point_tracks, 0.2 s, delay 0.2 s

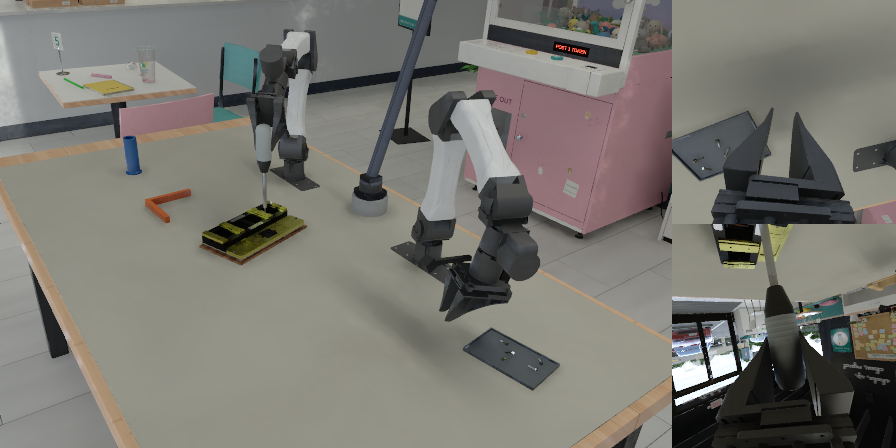R -174 -189 1462, -14 83 -54, 99 10 -11, 37. L 211 167 1150, -24 86 46, -21 -51 84, 27. Camera 723, 3 -89 -45
0: (273.2, 109.0, 1.527)
1: (252.0, 144.0, 1.465)
2: (274.9, 145.9, 1.459)
10: (467.0, 258.3, 1.095)
11: (441.1, 302.9, 1.169)
12: (450.0, 318.3, 1.130)

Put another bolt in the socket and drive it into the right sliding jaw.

0: (273.2, 109.0, 1.527)
1: (254.0, 144.2, 1.465)
2: (272.9, 145.7, 1.459)
10: (498.2, 269.2, 1.087)
11: (475.4, 316.2, 1.159)
12: (490.9, 330.5, 1.123)
